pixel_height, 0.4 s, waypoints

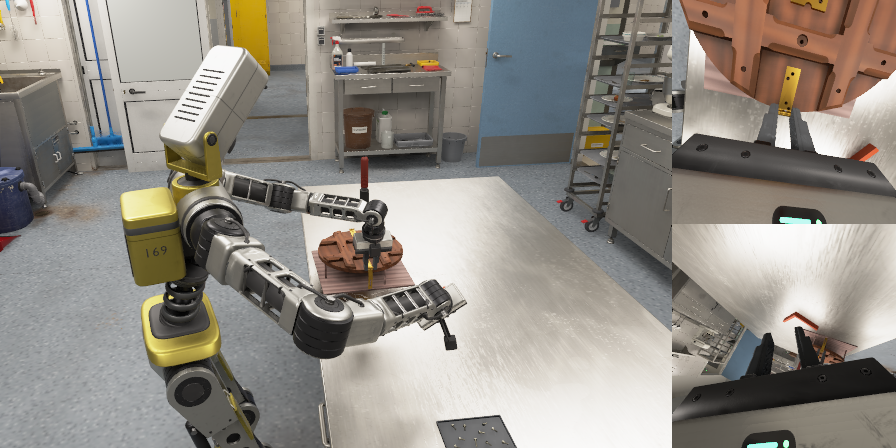R 240 726 1067, 30 65 70, -83 54 -14, 30. L 94 836 1490, -4 97 25, 99 0 17, 17. Base. Camera 926, -1 42 91, 100 1 0

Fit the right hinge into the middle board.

L369266085500501500494 B500500500
